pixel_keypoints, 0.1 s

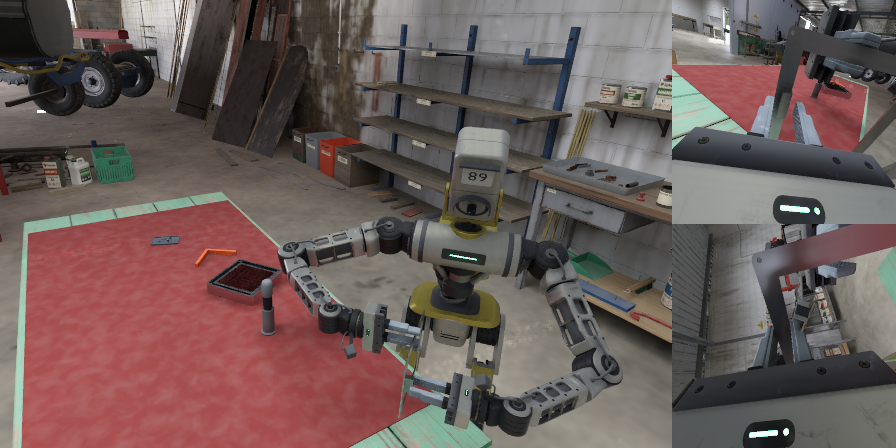R 184 264 1030, 95 15 -27, -3 92 40, 20. L 181 366 992, -93 -18 31, 36 -37 86, 28. Base. Camera 894, 3 -91 -40

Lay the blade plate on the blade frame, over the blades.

R528650500578661504576670496 L628763504576728503572749504 B500500500
